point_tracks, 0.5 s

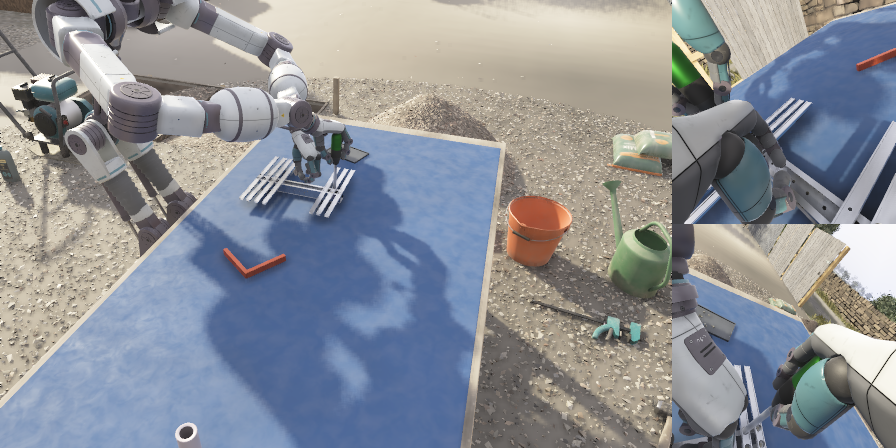R -5 -220 1671, 18 76 63, 78 -50 38, 21, tips 22 38 153, 34 78 155, 9 81 154. L -105 -147 1756, -7 91 42, -68 -35 65, 0, tips 24 -45 133, 27 -72 136, 8 -54 93. Base. Camera 968, 2 -81 -59
0: (326.5, 123.0, 1.596)
1: (328.6, 158.2, 1.664)
2: (338.4, 152.6, 1.679)
3: (0.022, 0.038, 0.153)
4: (0.034, 0.078, 0.155)
5: (0.009, 0.081, 0.154)
10: (305.9, 146.1, 1.706)
11: (302.4, 179.2, 1.763)
12: (306.2, 180.9, 1.750)
13: (0.024, -0.045, 0.133)
14: (0.027, -0.072, 0.136)
15: (0.008, -0.054, 0.093)
base: (0.000, 0.000, 0.000)

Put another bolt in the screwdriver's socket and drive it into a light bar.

0: (326.1, 124.3, 1.598)
1: (330.1, 158.3, 1.669)
2: (336.2, 154.7, 1.679)
3: (0.024, 0.060, 0.146)
4: (0.032, 0.067, 0.152)
5: (0.009, 0.069, 0.149)
10: (305.8, 146.0, 1.706)
11: (302.4, 179.1, 1.763)
12: (306.1, 180.8, 1.750)
14: (0.028, -0.072, 0.136)
